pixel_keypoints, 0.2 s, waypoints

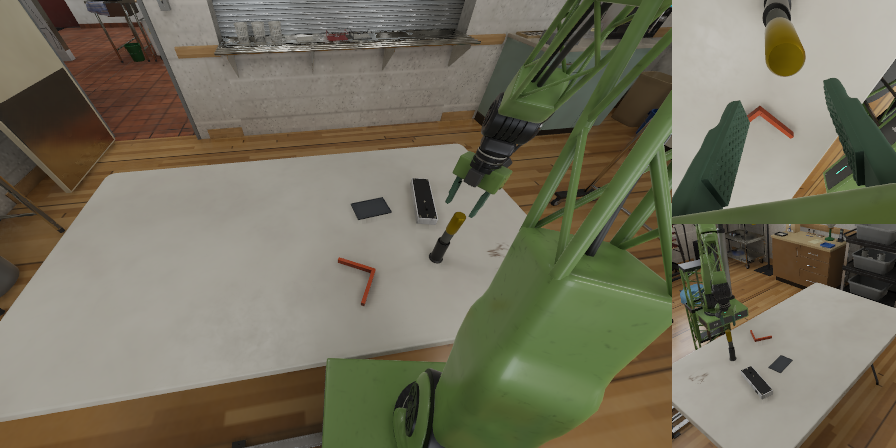R 340 -45 692, -11 72 69, 66 57 -49, 60. Base. Head 2 48. Camera 747, 0 -67 -74

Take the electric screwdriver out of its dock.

R642435534609475531634498535
